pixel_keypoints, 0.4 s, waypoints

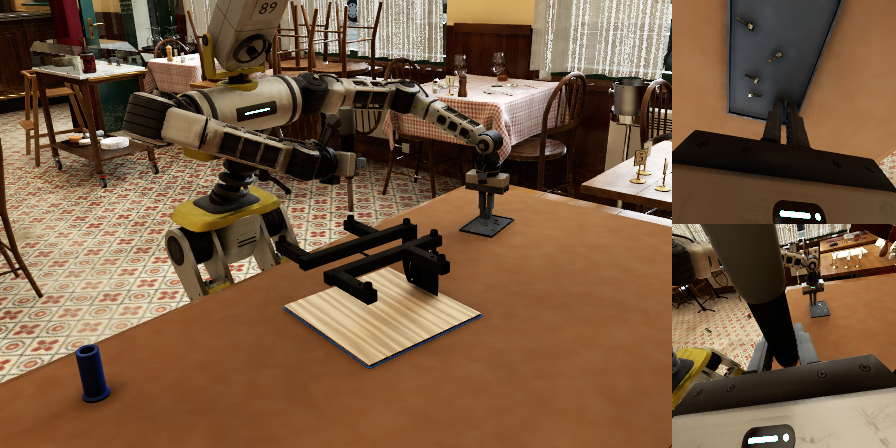R 37 -136 1438, 49 -9 86, 87 14 -48, 29. L 427 -28 1867, 4 93 37, -82 -18 55, 8. Base. Camera 690, -4 -93 -37

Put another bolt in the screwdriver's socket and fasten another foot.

R487402499511400494520402504 L649424500642482501653485499 B500500500
